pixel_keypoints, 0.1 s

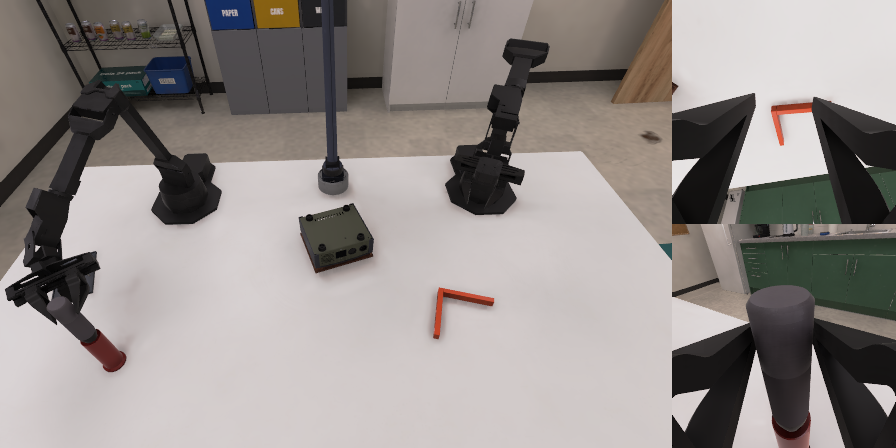R -497 166 696, 58 66 -48, -81 44 -38, 35. L 341 -50 916, -9 84 54, 90 30 -31, 40. Camera 810, -2 -70 -71

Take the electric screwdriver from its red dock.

R217563499244623496218643502 L654399500651473500626462500
